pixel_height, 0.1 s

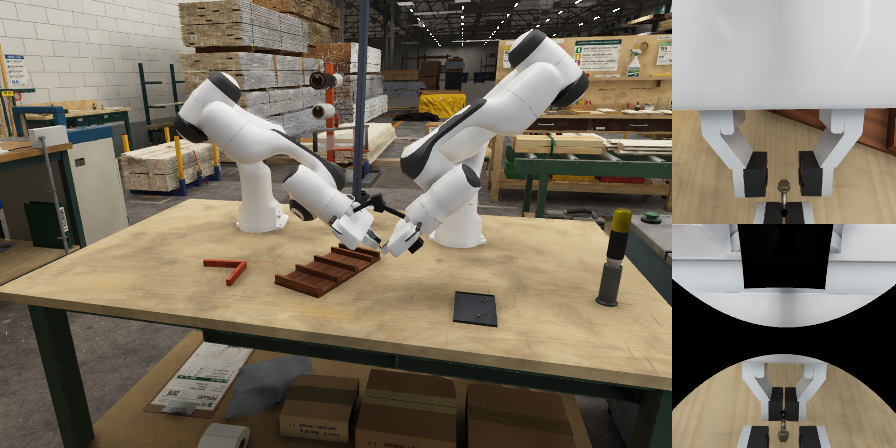R 95 413 1104, 77 61 -20, -24 0 -97, 18. L 123 428 1097, -68 71 18, 26 0 97, 2. Camera 538, -1 31 95, 100 2 0

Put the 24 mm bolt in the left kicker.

R375242123500500500500 L385247110500500500499
